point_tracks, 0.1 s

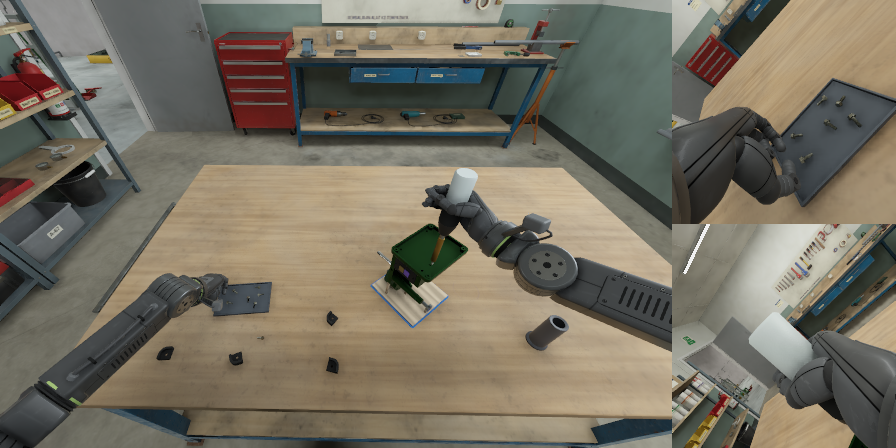R 173 -51 482, -94 -26 23, 34 -67 65, 0, tips 15 44 98, 17 46 104, 4 37 100, -10 42 103, -24 62 92. L -311 204 720, 0 72 69, -7 69 -72, 5, tips 15 -27 91, 15 -52 91, 6 -37 62, -8 -34 55, -18 -33 50. Base. Camera 676, 0 -72 -69
0: (500.3, 211.6, 0.455)
1: (428.9, 198.5, 0.476)
2: (430.1, 191.9, 0.489)
3: (0.015, 0.044, 0.098)
4: (0.017, 0.046, 0.104)
5: (0.004, 0.037, 0.100)
6: (-0.010, 0.042, 0.103)
7: (-0.024, 0.062, 0.092)
10: (206.7, 271.4, 0.637)
11: (219.6, 301.6, 0.711)
12: (223.1, 293.4, 0.729)
13: (0.015, -0.027, 0.091)
14: (0.015, -0.052, 0.091)
15: (0.006, -0.037, 0.062)
16: (-0.008, -0.034, 0.055)
17: (-0.018, -0.033, 0.050)
base: (0.000, 0.000, 0.000)

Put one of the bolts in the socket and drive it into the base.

0: (500.8, 211.3, 0.454)
1: (429.1, 198.5, 0.475)
2: (430.3, 191.9, 0.488)
3: (0.022, 0.072, 0.075)
4: (0.016, 0.019, 0.088)
5: (0.004, 0.037, 0.099)
10: (209.8, 273.2, 0.642)
11: (222.3, 303.1, 0.716)
12: (225.8, 294.9, 0.734)
15: (0.006, -0.036, 0.062)
